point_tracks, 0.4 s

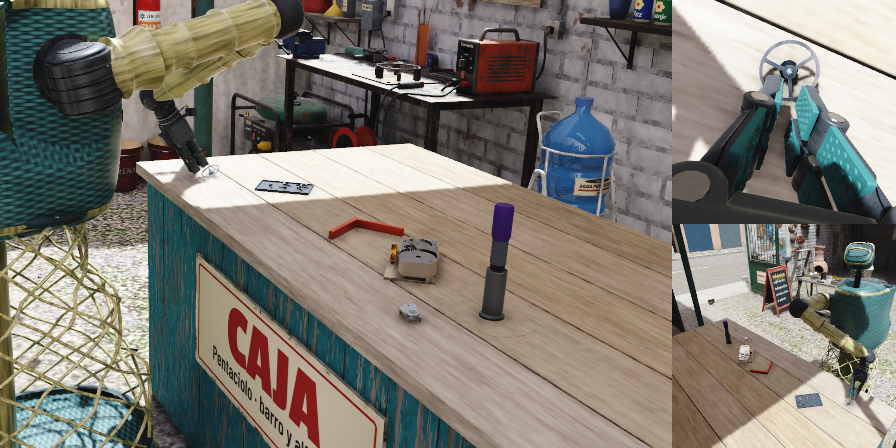R -391 -171 2463, 38 75 55, 57 28 -77, 14. Base. Camera 643, 6 -95 -30
0: (174.8, 127.5, 2.398)
1: (192.7, 160.6, 2.477)
2: (198.1, 163.3, 2.450)
base: (0.000, 0.000, 0.000)

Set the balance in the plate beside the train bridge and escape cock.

0: (189.7, 124.5, 2.414)
1: (196.8, 162.4, 2.483)
2: (203.4, 165.0, 2.460)
